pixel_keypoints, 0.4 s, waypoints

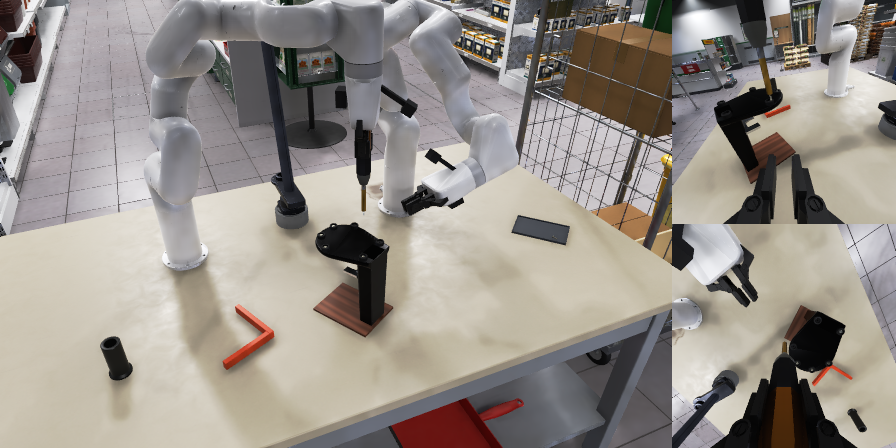R 59 -171 1082, 3 83 56, -20 55 -81, 30. L 190 -49 1240, -88 46 -11, -31 -39 87, 16. Camera 856, -3 -83 -55

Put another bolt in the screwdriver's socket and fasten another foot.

R516304489519381486514393494 L645428513606472527610475531
